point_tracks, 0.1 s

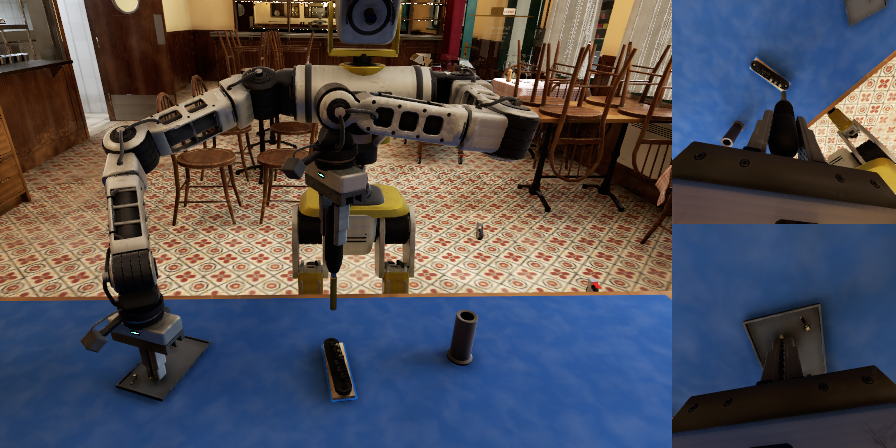R -321 262 751, -2 90 44, -95 -15 27, 3. L -5 15 709, -2 90 44, -54 -38 75, 31. Base. Camera 588, 2 -90 -44
0: (143.1, 316.2, 0.698)
1: (160.8, 371.5, 0.748)
2: (149.8, 368.2, 0.754)
10: (333.7, 163.3, 0.656)
11: (324.5, 225.8, 0.728)
12: (340.6, 237.9, 0.690)
base: (0.000, 0.000, 0.000)

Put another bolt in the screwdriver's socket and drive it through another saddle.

0: (142.7, 309.2, 0.694)
1: (161.0, 366.0, 0.742)
2: (148.7, 362.4, 0.749)
10: (333.7, 162.7, 0.656)
11: (329.2, 228.8, 0.716)
12: (335.5, 233.5, 0.701)
